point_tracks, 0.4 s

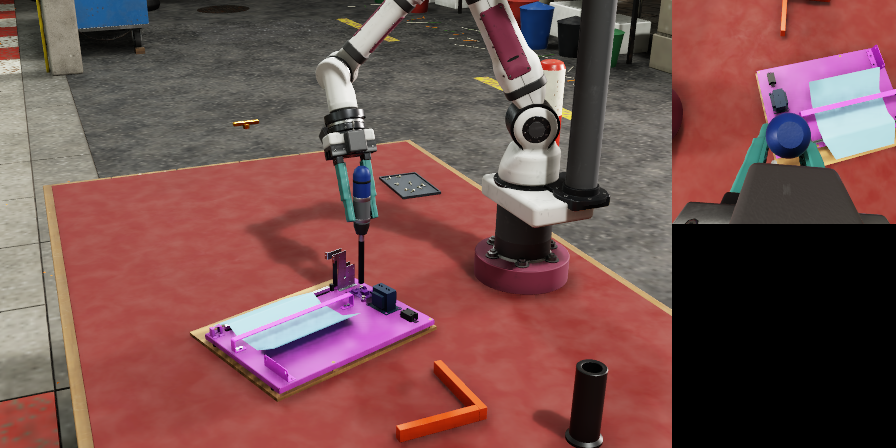R 43 -18 1427, 17 98 -7, -94 14 -32, 29. Camera 1456, -2 -92 -38
0: (348.3, 142.3, 1.435)
1: (374.0, 210.1, 1.435)
2: (346.8, 214.1, 1.419)

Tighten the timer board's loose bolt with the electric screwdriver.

0: (348.2, 138.0, 1.433)
1: (366.0, 207.1, 1.428)
2: (354.9, 208.7, 1.421)
